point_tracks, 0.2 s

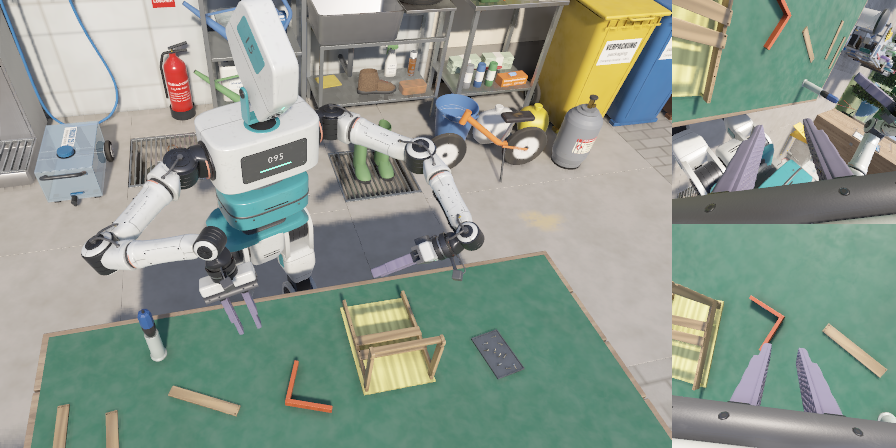R -217 252 1297, 24 81 54, -94 33 -6, 35. L 120 130 1416, -86 38 34, -39 -5 -92, 52. Base. Camera 1395, 4 -70 -71
0: (231.0, 288.3, 1.233)
1: (258.4, 320.3, 1.299)
2: (237.5, 327.7, 1.295)
10: (419.5, 254.8, 1.375)
11: (375.0, 271.2, 1.383)
12: (383.3, 270.2, 1.450)
base: (0.000, 0.000, 0.000)

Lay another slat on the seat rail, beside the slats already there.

0: (236.5, 288.1, 1.233)
1: (263.6, 319.7, 1.300)
2: (242.9, 327.5, 1.296)
10: (422.2, 250.8, 1.385)
11: (378.4, 268.3, 1.390)
12: (386.0, 267.3, 1.457)
base: (0.030, -0.001, -0.067)
